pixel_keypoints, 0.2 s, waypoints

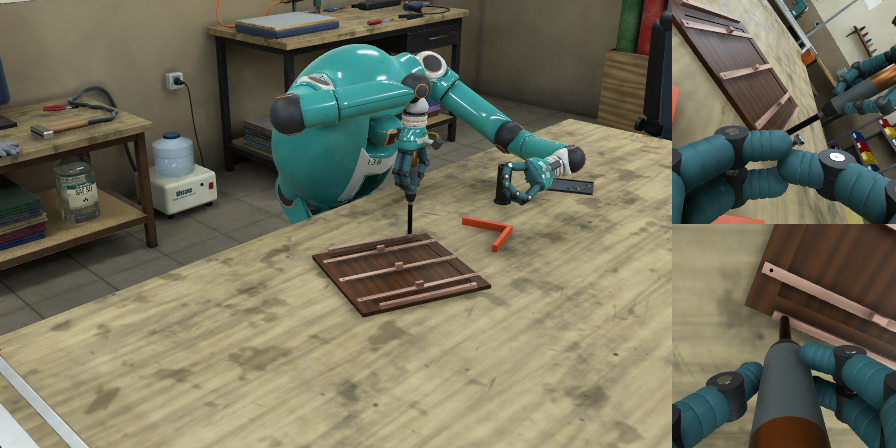R 184 -99 1828, 0 92 40, -66 30 -69, 20, tips 0 -19 144, 12 17 145, -12 19 145. L 424 -89 1884, -84 35 -41, -43 -89 12, 0, tips 0 5 129, 12 -4 130, -12 -5 130. Base. Camera 813, -1 -91 -41

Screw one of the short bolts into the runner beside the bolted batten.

R576370501577439498570442504t500521490i500485494m500484494 L701423500t500499500i500501500m500501500 B500500500
